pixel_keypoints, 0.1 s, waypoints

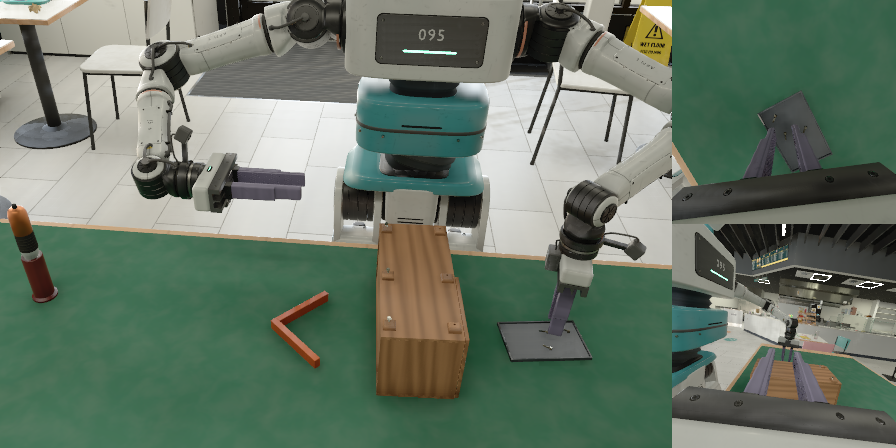R -69 -66 1050, 100 6 -7, -10 57 -82, 34. L 406 179 1112, -1 82 57, -29 54 -79, 30. Base. Camera 813, 1 -82 -57

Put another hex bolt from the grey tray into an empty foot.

R394435500463430500457454500 L730575505715659509716640500 B500500500
